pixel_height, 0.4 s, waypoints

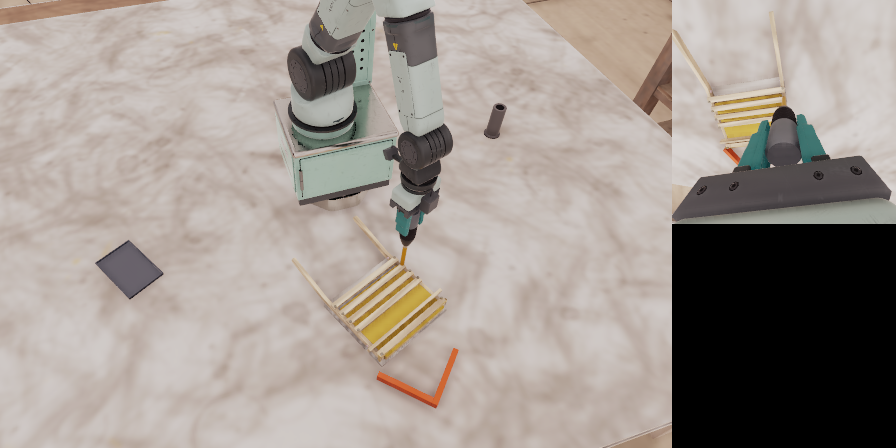R 156 817 654, 0 100 1, 73 0 69, 36. Camera 1010, 0 78 62, 100 0 0

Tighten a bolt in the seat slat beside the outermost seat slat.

R410222189500500500464
